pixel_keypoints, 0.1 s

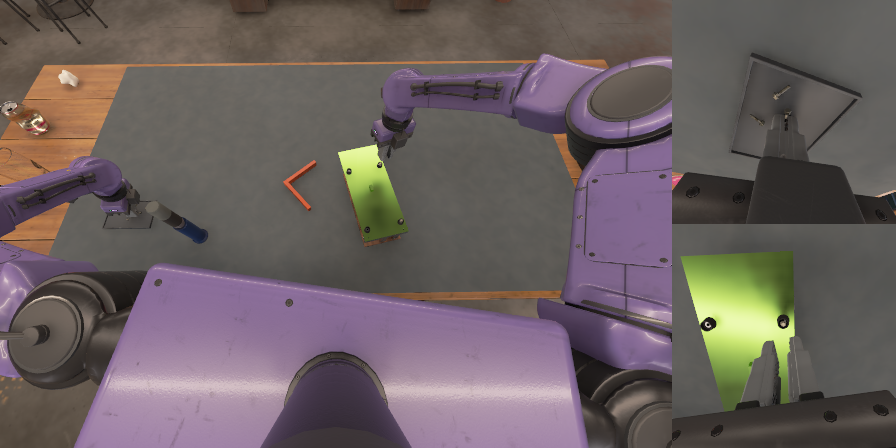R 141 -201 702, -1 35 93, 93 -35 14, 14. L -642 -37 773, -30 40 86, 20 91 -36, 2. Base. Camera 727, 0 -36 -93

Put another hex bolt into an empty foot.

R558346445539395455552386460 L271440471292474479293469475 B500500500
